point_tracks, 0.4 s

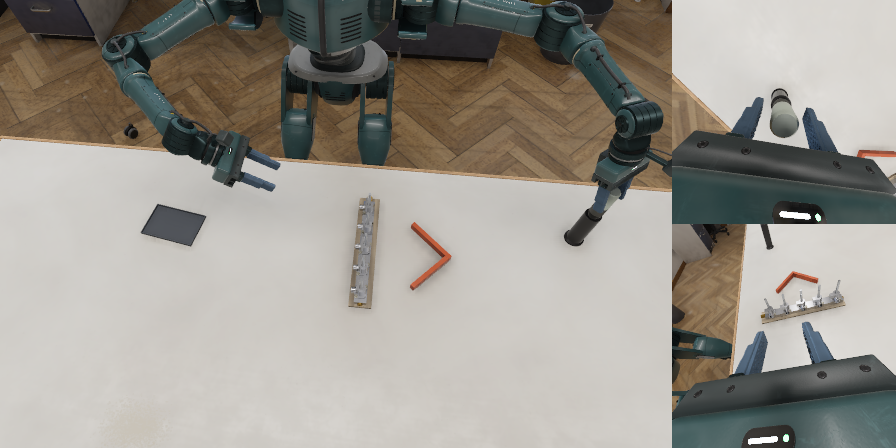R -145 -109 1019, 86 34 38, -12 85 -51, 50. L 609 -54 1007, 16 69 71, -85 46 -25, 56. Base. Camera 1035, -3 -52 -86
0: (219.7, 153.1, 0.974)
1: (273.6, 162.4, 1.037)
2: (267.7, 187.3, 1.001)
10: (624.3, 156.2, 0.922)
11: (596.7, 206.6, 0.997)
12: (620.5, 191.4, 1.016)
base: (0.000, 0.000, 0.000)

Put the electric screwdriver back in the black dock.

0: (219.8, 153.0, 0.974)
1: (273.6, 162.4, 1.037)
2: (267.6, 187.2, 1.001)
10: (643.4, 132.5, 0.863)
11: (612.5, 188.0, 0.938)
12: (637.5, 172.2, 0.957)
